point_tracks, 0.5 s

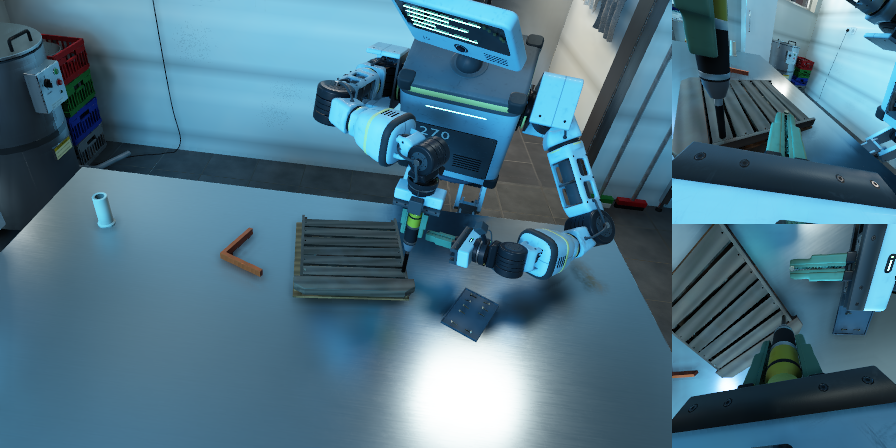R 186 13 1207, -7 77 63, 93 28 -24, 32. L 250 32 1305, -84 -27 48, 54 -49 68, 2. Base. Camera 937, 7 -78 -63
0: (420.4, 188.0, 1.131)
1: (401.2, 225.4, 1.213)
2: (421.9, 231.4, 1.200)
10: (474.6, 248.4, 1.248)
11: (432.0, 233.0, 1.312)
12: (428.6, 237.2, 1.298)
base: (0.000, 0.000, 0.000)

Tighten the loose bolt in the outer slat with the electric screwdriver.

0: (420.5, 187.3, 1.133)
1: (405.0, 225.9, 1.212)
2: (418.8, 229.8, 1.204)
10: (474.6, 248.6, 1.248)
11: (432.1, 233.0, 1.313)
12: (428.5, 237.4, 1.297)
